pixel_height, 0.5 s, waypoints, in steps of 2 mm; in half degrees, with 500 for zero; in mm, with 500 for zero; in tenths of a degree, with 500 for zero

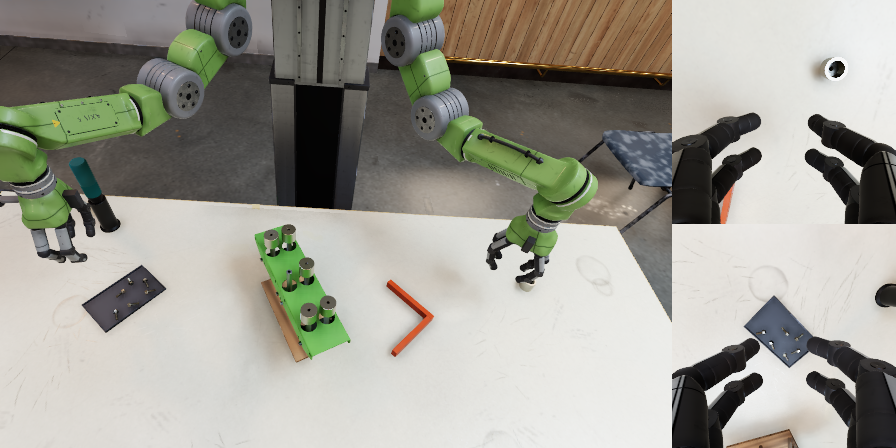R -453 639 484, 0 100 0, -13 0 99, 42, tips 18 -29 146, 18 29 147, -18 29 147, -18 -29 147. L 440 722 535, -2 100 0, 85 1 -53, 42, tips 18 29 147, 18 -29 147, -18 -29 146, -18 29 147. Base. Camera 1591, 5 75 66, 100 -7 0

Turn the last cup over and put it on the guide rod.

R074243476500500500501t500500500i500500499m500500500r500500500 L536268409500499498501t500501501i500500501m500500500r500500500 B500500500
